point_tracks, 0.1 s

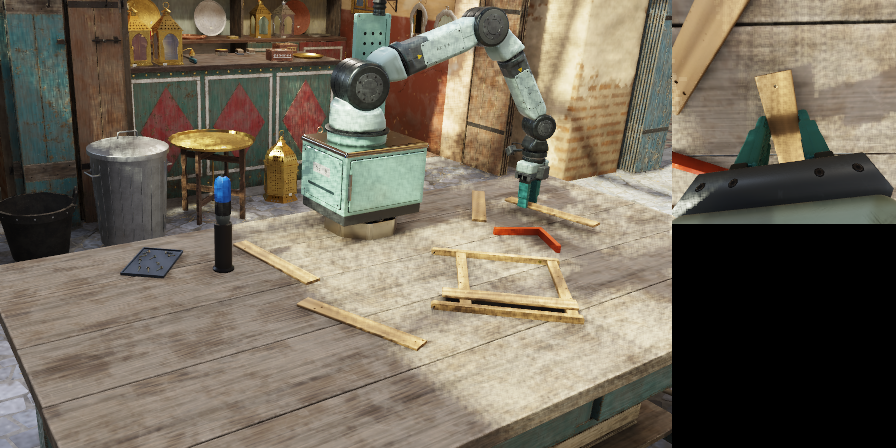R 551 -65 2001, -4 94 35, 72 -21 66, 39. Camera 645, 4 -94 -35
0: (532.4, 160.3, 1.960)
1: (520.8, 202.5, 1.982)
2: (531.9, 198.7, 2.020)

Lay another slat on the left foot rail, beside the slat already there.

0: (534.3, 159.1, 1.917)
1: (522.0, 201.5, 1.945)
2: (534.4, 199.1, 1.971)
